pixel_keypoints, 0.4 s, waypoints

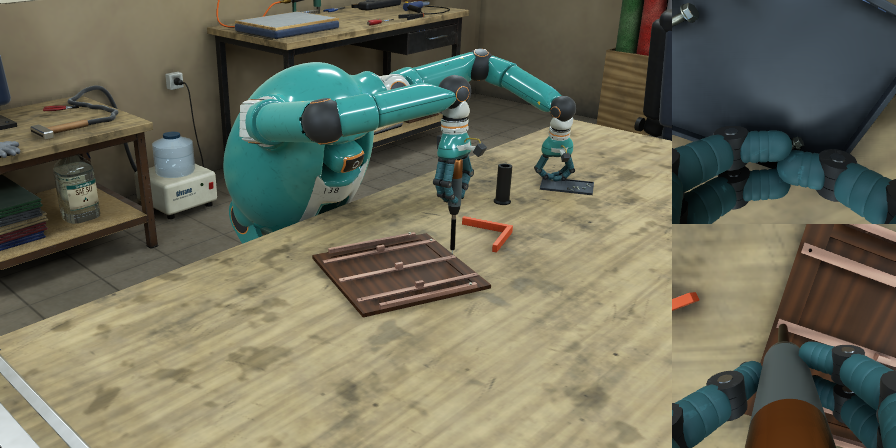R 272 -67 1710, 6 94 35, -72 29 -64, 20, tips 0 -20 145, 12 17 147, -12 18 146. L 652 -133 2257, 4 83 56, -100 5 1, 0, tips 0 5 128, 12 -4 129, -12 -4 129. Base. Camera 813, -1 -91 -41

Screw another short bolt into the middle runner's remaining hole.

R618382501621456498614460504t500518493i500488496m500485495 L719381501710434501716434501t500499500i500501501m500501501 B500500500
